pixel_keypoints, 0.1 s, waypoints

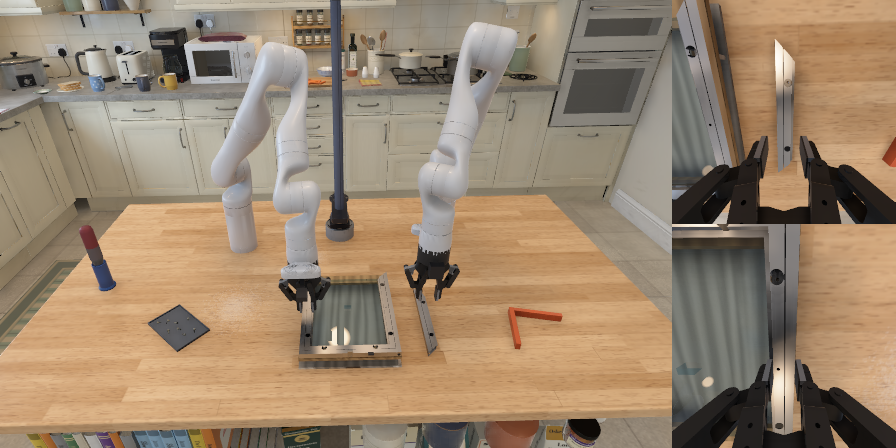R -76 206 1075, 3 86 52, -100 3 0, 23. L 234 171 1050, 1 86 51, 100 -1 -1, 36. Camera 798, -2 -86 -52

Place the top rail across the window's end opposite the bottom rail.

R467563501474617502467618502 L595551511599608511581608510
